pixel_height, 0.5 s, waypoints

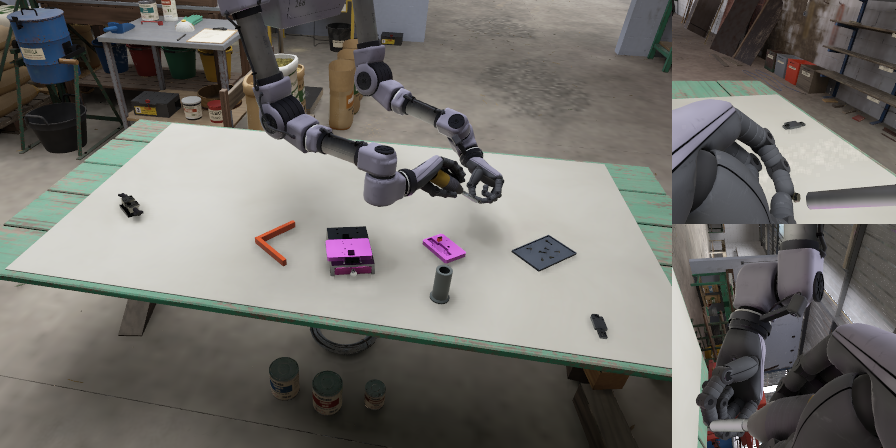R 304 624 1051, 88 47 0, 28 -52 81, 22, tips 15 27 124, 22 65 126, 5 63 125, -12 57 122, -31 59 109. L 396 698 1083, -29 65 -71, -88 12 47, 0, tips 16 -41 108, 21 -51 109, 5 -45 65, -12 -42 57, -28 -40 52. Base. Camera 827, 1 58 82, 100 -1 0

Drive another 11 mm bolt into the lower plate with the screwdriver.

R453185204500500500485t505539483i498474490m499491496r500500500l500500500 L479204129500496506500t501498499i500504497m500500500r500501501l500501501 B500500500
